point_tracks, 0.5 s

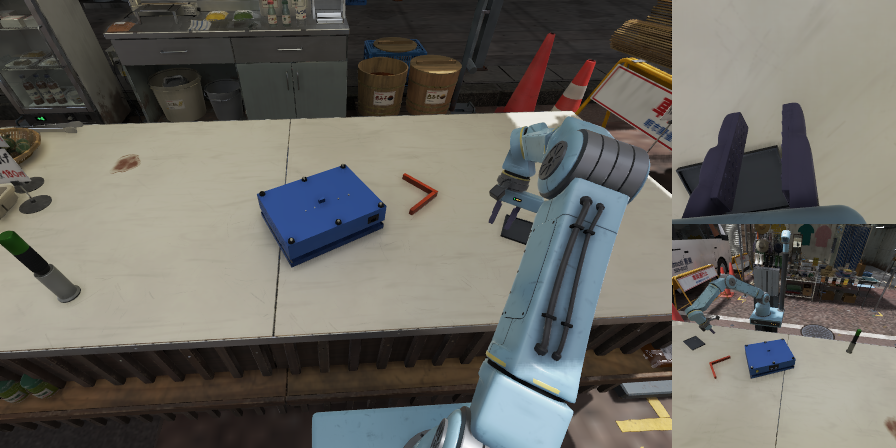R 402 -12 814, -21 88 43, -83 -39 40, 26. Base. Camera 681, 0 -70 -72
0: (515.5, 173.6, 0.763)
1: (503.6, 222.0, 0.805)
2: (484.9, 214.9, 0.824)
base: (0.000, 0.000, 0.000)

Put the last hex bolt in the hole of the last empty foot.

0: (552.9, 184.6, 0.778)
1: (539.6, 228.8, 0.835)
2: (520.8, 221.8, 0.854)
